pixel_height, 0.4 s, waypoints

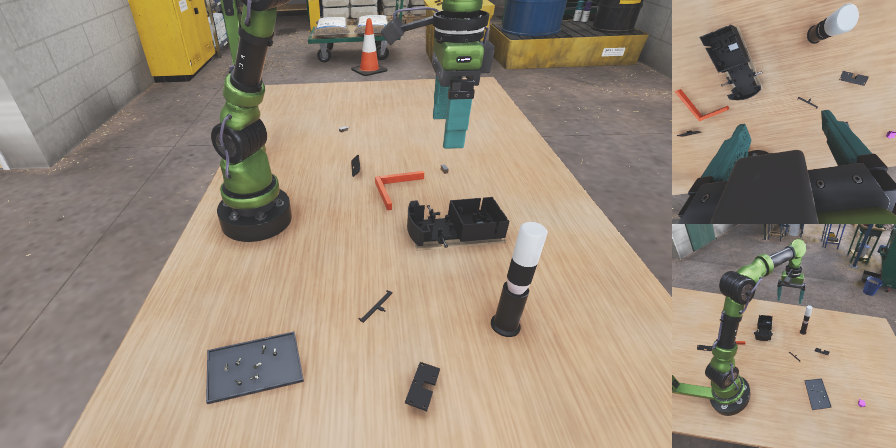R 155 261 588, 0 100 0, -5 0 -100, 94. Camera 579, -3 60 80, 100 5 0

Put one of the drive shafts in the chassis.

R448120318500509501460
